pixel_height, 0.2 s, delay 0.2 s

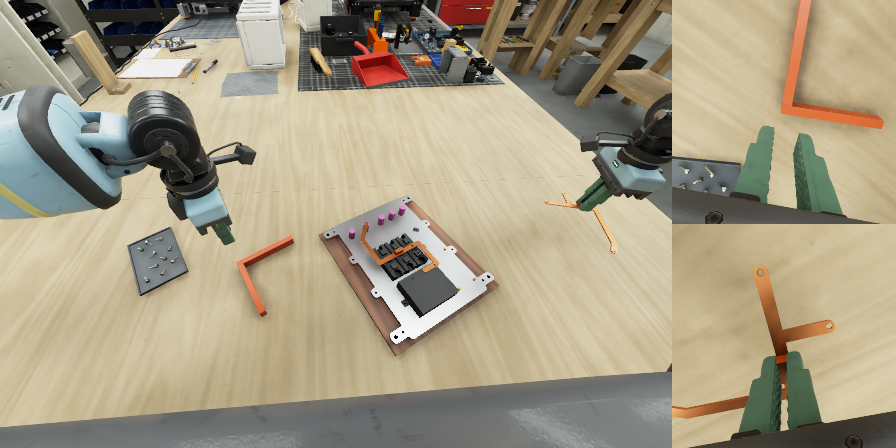R 562 416 383, 0 100 0, 22 0 98, 7. L -205 376 273, 0 100 0, 49 0 -87, 18. Base. Head -4 52. Camera 497, 0 79 61, 100 0 0

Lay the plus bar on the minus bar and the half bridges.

R587201086500500500493 L224232121 B500500500
